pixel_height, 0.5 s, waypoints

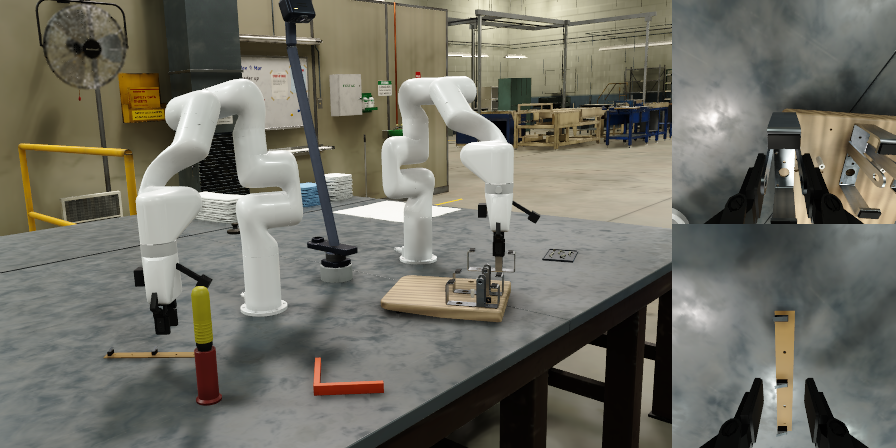R -392 453 1301, 0 100 0, -7 0 -100, 42. L 436 407 1680, 1 100 0, -28 1 -96, 36. Camera 538, -1 19 98, 100 4 0

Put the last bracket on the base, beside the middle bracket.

R165319085 L489246136499507501465
